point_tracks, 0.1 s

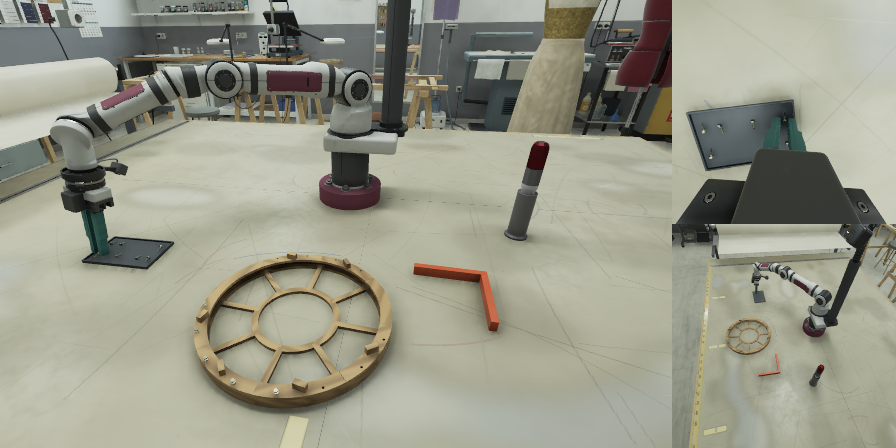R -497 50 735, -10 90 43, -93 -24 27, 10. Camera 418, -1 -87 -49
0: (87.4, 193.4, 0.683)
1: (104.3, 248.5, 0.731)
2: (93.5, 244.9, 0.739)

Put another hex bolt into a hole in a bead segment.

0: (88.2, 194.9, 0.685)
1: (105.3, 249.8, 0.732)
2: (94.7, 246.2, 0.740)
